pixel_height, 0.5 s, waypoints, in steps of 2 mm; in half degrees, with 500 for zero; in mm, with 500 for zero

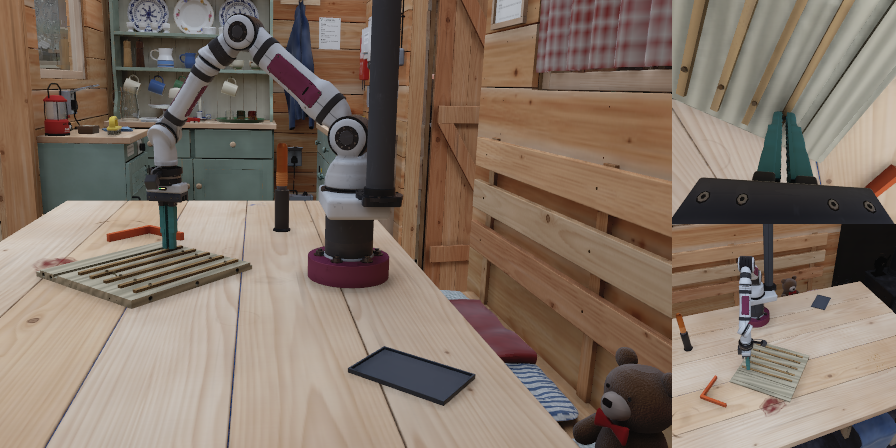R -367 355 1340, 0 100 0, -98 0 21, 5. Camera 1149, 1 22 98, 100 -2 0

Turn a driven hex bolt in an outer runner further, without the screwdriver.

R169246393500499501495
